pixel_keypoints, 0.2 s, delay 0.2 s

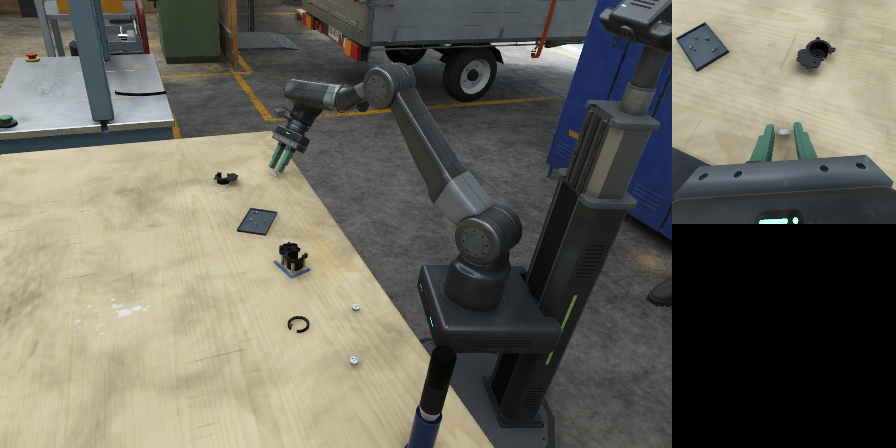R -184 -178 1540, -46 88 5, -72 -41 56, 27. Base. Camera 1488, 6 -84 -54

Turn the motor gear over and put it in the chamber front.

R443359466443418497433410497 B500500500
